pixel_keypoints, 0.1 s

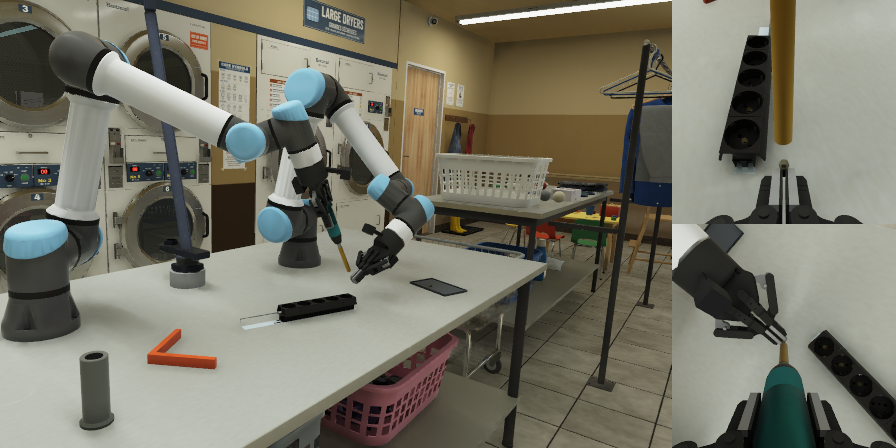R -20 -20 1271, 32 87 38, -16 45 -88, 32. L 63 139 1357, -67 67 -32, -55 -16 82, 2. Camera 1196, 4 -99 -17

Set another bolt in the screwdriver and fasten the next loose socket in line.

R477431504494488501492500507 L550530500521574498523575502
